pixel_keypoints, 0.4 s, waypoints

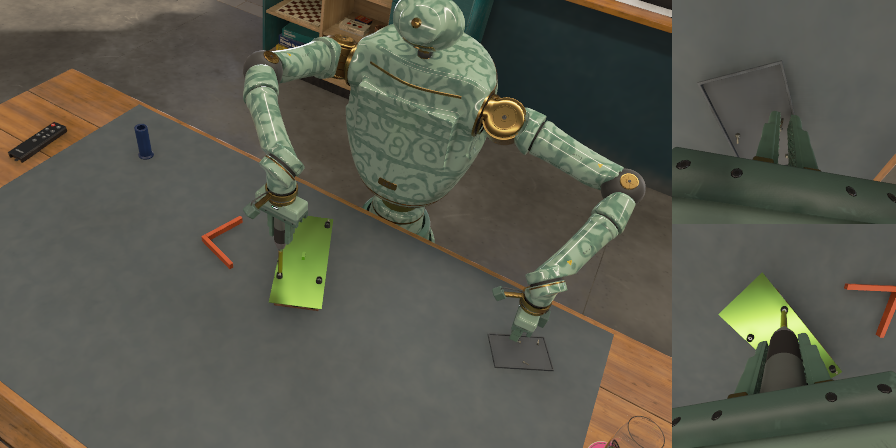R -128 24 1278, -8 69 72, -85 -42 31, 33. L 452 275 1386, -9 69 71, 46 -61 65, 11. Base. Camera 1930, 9 -69 -71

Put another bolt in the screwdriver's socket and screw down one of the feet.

R445459500452520501437508499 L694620500
